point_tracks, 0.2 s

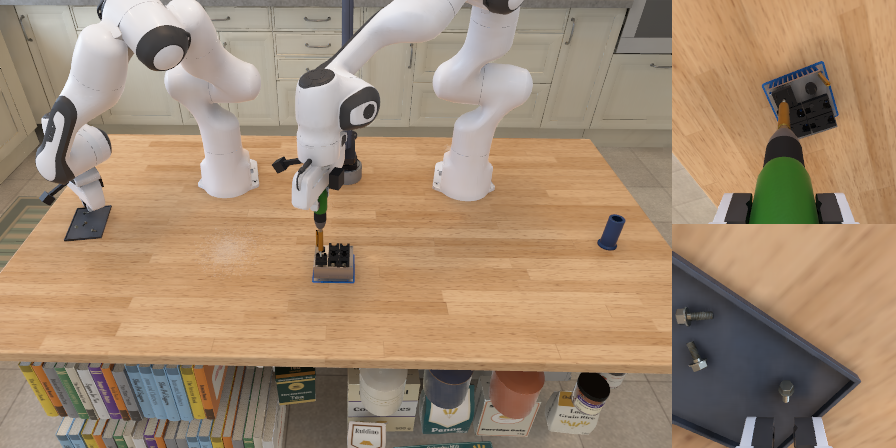R -702 -55 1496, 0 80 60, -69 -43 57, 11. L -36 -56 1173, 0 79 61, 39 -56 73, 35. Camera 894, 0 -79 -61
0: (74.6, 167.3, 1.424)
1: (89.6, 206.0, 1.487)
2: (85.0, 201.6, 1.505)
10: (317.6, 150.5, 1.100)
11: (323.6, 191.5, 1.193)
12: (313.5, 204.4, 1.153)

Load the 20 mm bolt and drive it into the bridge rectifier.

0: (75.6, 170.2, 1.429)
1: (90.6, 208.6, 1.493)
2: (85.9, 204.2, 1.510)
10: (317.6, 152.2, 1.102)
11: (320.6, 197.0, 1.183)
12: (316.9, 201.7, 1.168)
